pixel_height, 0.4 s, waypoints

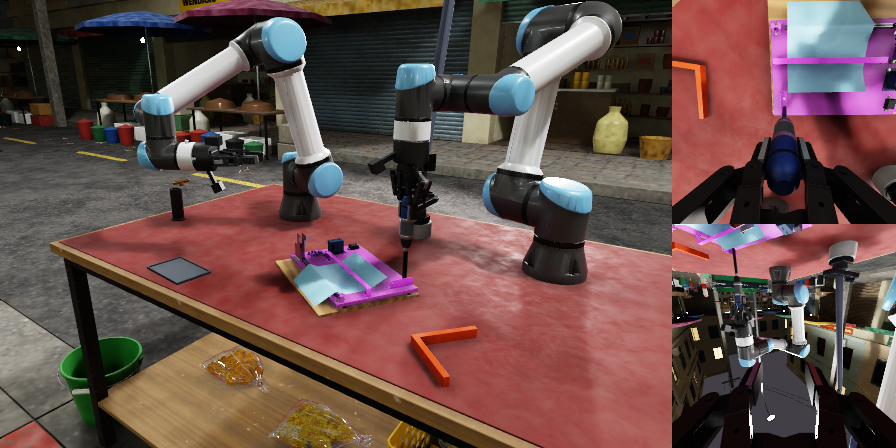R -216 207 1190, 99 0 -11, 11 0 99, 48. L 158 279 967, 0 100 -1, -39 1 92, 29. Camera 482, 0 31 95, 100 0 0

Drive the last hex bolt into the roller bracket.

R251157274 L407209199500500500471
